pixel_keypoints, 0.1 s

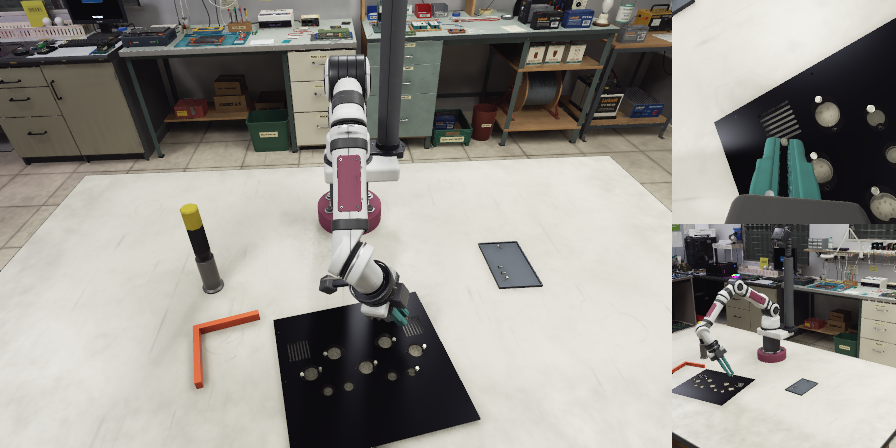R 121 171 750, 41 50 76, -26 87 -43, 6. Camera 675, -3 -78 -62

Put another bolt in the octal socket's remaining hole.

R520615478540654473541671470
